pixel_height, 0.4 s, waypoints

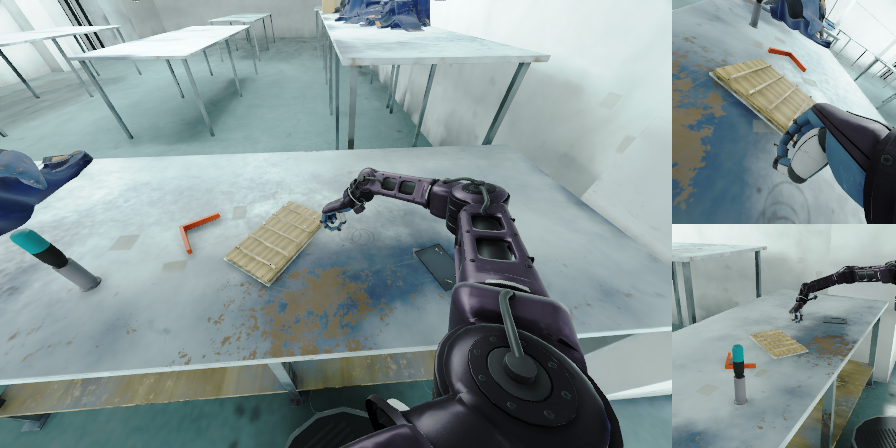R -15 513 493, -8 97 -21, -93 0 36, 0, tips 15 33 90, 16 43 92, 6 36 59, -8 35 52, -18 33 47. Base. Head -34 44. Camera 580, 0 70 71, 100 0 0

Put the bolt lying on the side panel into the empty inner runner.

R327229067506495501501t500501500i500499499m500500500r500500501l500500501 B500500500
